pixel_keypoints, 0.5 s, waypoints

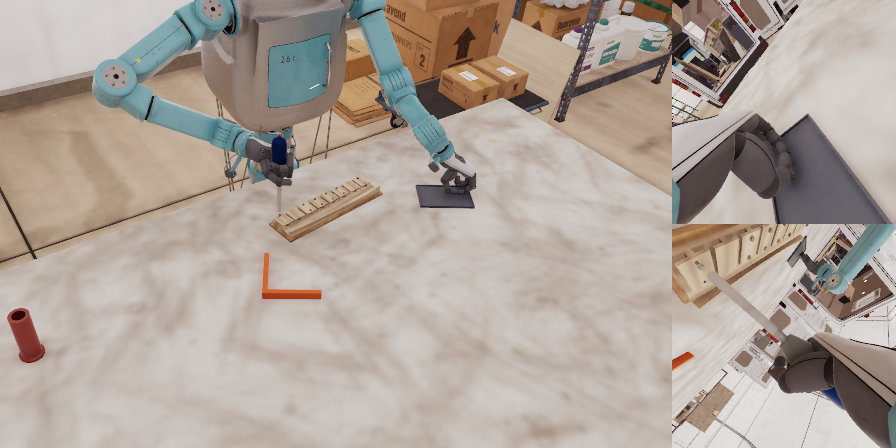R -121 -101 1491, 27 64 -72, 96 -15 23, 0, tips 36 63 103, 19 35 71, 5 34 71. L 333 -81 1791, -6 77 64, -99 4 -14, 0, tips 17 -40 106, 19 -53 107, 7 -44 67. Base. Camera 1060, 6 -77 -64

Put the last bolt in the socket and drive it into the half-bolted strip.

R437389499443434500451432500t499503499i502511484m500510486 L628394495616449495623449495t500498499i500501500m500500501 B500500500
